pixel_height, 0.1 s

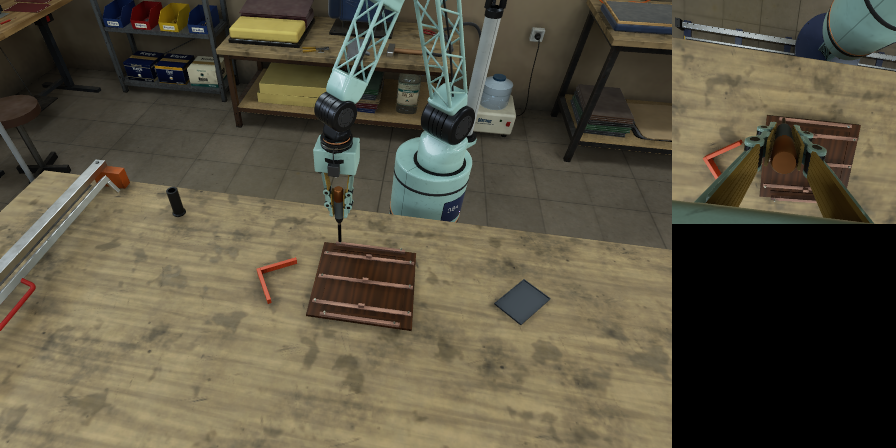R 6 948 1032, 3 100 -2, 98 -3 -19, 30. Base. Camera 1120, 0 70 71, 100 0 0

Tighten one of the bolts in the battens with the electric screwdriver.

R339208173502500502470 B500500500
